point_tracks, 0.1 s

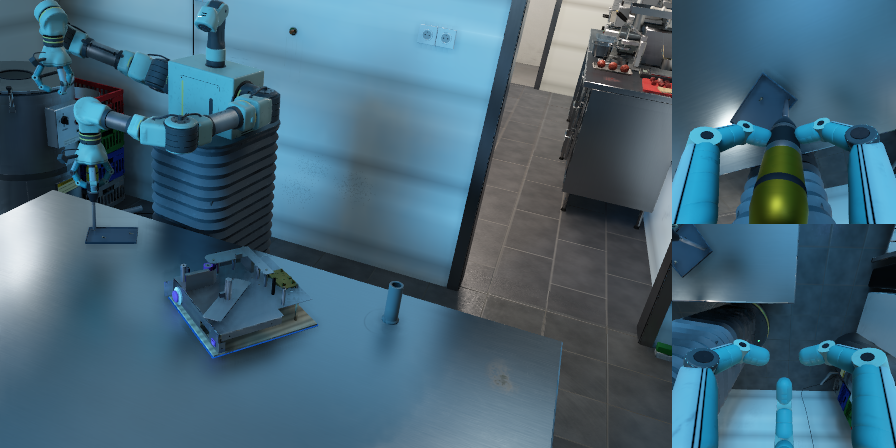R -892 -423 2086, -11 88 46, -65 -41 64, 36, tips 0 -26 133, 23 13 133, -22 13 133. L -730 -105 1951, -12 90 43, -98 -18 11, 28, tips 0 22 132, 17 -13 132, -22 -7 131. Base. Camera 1025, 11 -88 -46
0: (53.6, 53.6, 2.031)
1: (60.3, 93.5, 2.068)
2: (53.8, 88.6, 2.104)
3: (0.000, -0.026, 0.133)
4: (0.023, 0.013, 0.133)
5: (-0.022, 0.013, 0.133)
10: (90.0, 150.3, 1.900)
11: (84.3, 186.7, 1.954)
12: (99.3, 189.5, 1.949)
13: (0.000, 0.022, 0.132)
14: (0.017, -0.013, 0.132)
15: (-0.022, -0.007, 0.131)
base: (0.000, 0.000, 0.000)

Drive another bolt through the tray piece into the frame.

0: (53.6, 53.6, 2.031)
1: (60.2, 93.5, 2.068)
2: (53.7, 88.6, 2.104)
4: (0.023, 0.014, 0.133)
10: (90.8, 150.7, 1.900)
11: (87.2, 188.3, 1.948)
12: (98.9, 188.7, 1.954)
13: (0.000, 0.010, 0.124)
14: (-0.006, -0.002, 0.113)
15: (0.004, 0.001, 0.111)
